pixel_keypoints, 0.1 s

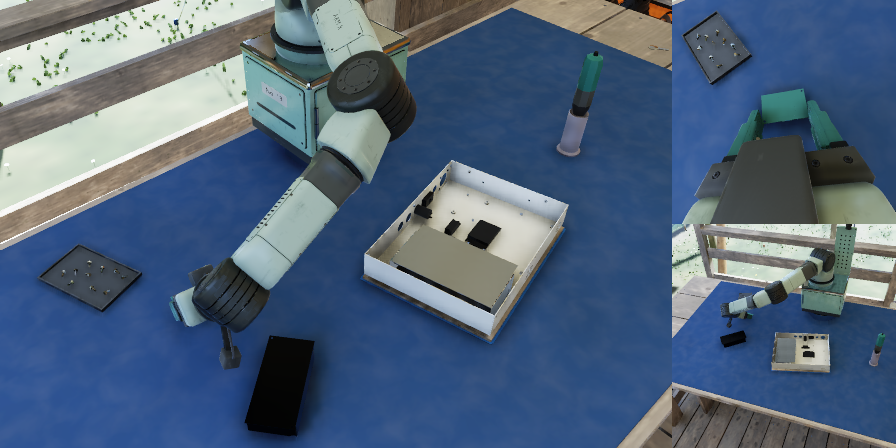R -217 119 1042, -38 13 92, 84 -37 40, 66. Camera 830, 0 -74 -68

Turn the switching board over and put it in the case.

R380606499341625500385595497
